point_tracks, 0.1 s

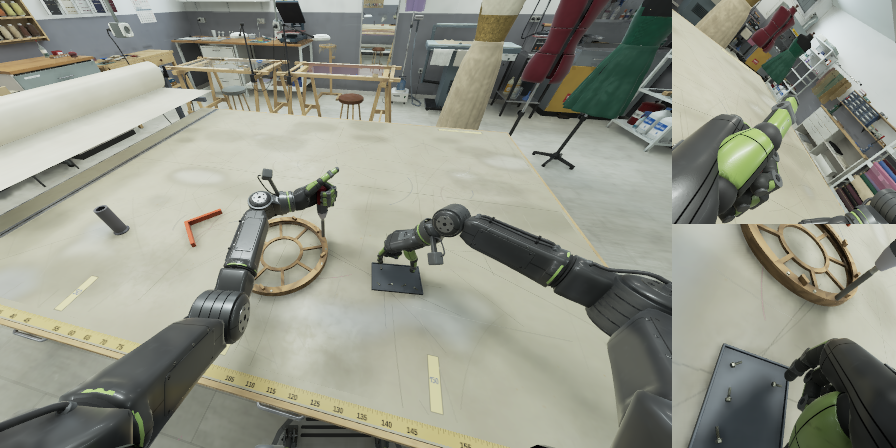R 177 121 666, 9 72 68, -92 -20 34, 53, tips 15 -1 124, 15 92 125, 6 43 74, -10 40 66, -21 39 59. L 18 -72 622, 92 31 -23, -38 69 -61, 0, tips 65 -95 79, 23 -33 64, 5 -31 65, -11 -30 66, -29 -45 76. Base. Head 0 45. Camera 1365, 0 -70 -71
0: (398.7, 236.0, 0.584)
1: (407.4, 267.0, 0.653)
2: (382.5, 260.5, 0.678)
3: (0.015, -0.001, 0.124)
4: (0.015, 0.092, 0.125)
5: (0.006, 0.043, 0.074)
6: (-0.010, 0.040, 0.066)
7: (-0.021, 0.039, 0.059)
10: (303.0, 185.6, 0.650)
11: (340.1, 199.3, 0.616)
12: (342.7, 194.9, 0.629)
13: (0.065, -0.095, 0.079)
14: (0.023, -0.033, 0.064)
15: (0.005, -0.031, 0.065)
16: (-0.011, -0.030, 0.066)
17: (-0.029, -0.045, 0.076)
base: (0.000, 0.000, 0.000)
head: (0.001, 0.787)

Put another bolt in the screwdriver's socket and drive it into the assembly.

0: (395.0, 232.6, 0.600)
1: (396.6, 261.4, 0.680)
2: (377.8, 256.0, 0.693)
3: (0.016, 0.010, 0.114)
4: (0.016, 0.079, 0.108)
6: (-0.010, 0.040, 0.067)
10: (303.1, 186.2, 0.652)
11: (340.2, 199.8, 0.618)
12: (342.8, 195.4, 0.630)
13: (0.064, -0.096, 0.079)
14: (0.022, -0.036, 0.061)
15: (0.005, -0.035, 0.059)
16: (-0.011, -0.034, 0.060)
17: (-0.029, -0.045, 0.074)
